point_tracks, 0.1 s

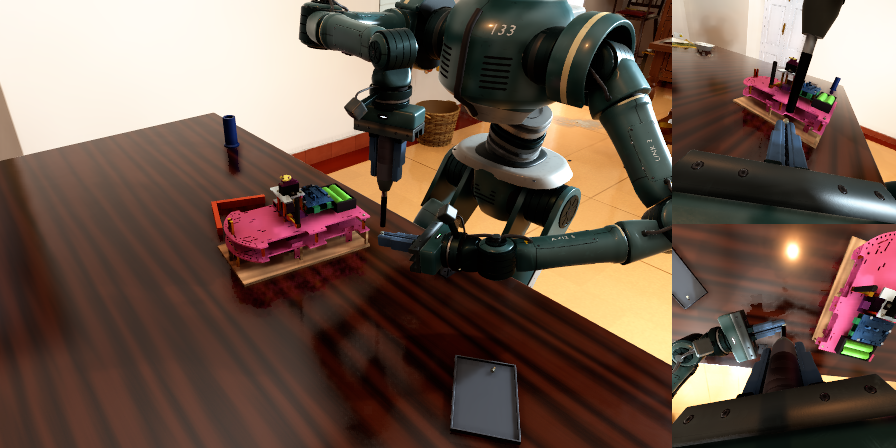R 89 -94 930, 0 86 51, -85 -27 46, 31. L 95 29 995, -84 -14 52, 52 -44 73, 2. Base. Camera 634, 0 -86 -51
0: (388.8, 103.8, 0.869)
1: (398.3, 173.2, 0.918)
2: (372.4, 166.8, 0.942)
10: (445.3, 248.6, 0.932)
11: (387.6, 235.6, 1.002)
12: (382.4, 240.9, 0.987)
base: (0.000, 0.000, 0.000)

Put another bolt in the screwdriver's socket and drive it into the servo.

0: (388.8, 103.2, 0.869)
1: (390.3, 170.8, 0.925)
2: (380.1, 168.2, 0.934)
10: (445.6, 240.1, 0.924)
11: (388.4, 235.4, 1.000)
12: (383.6, 240.2, 0.986)
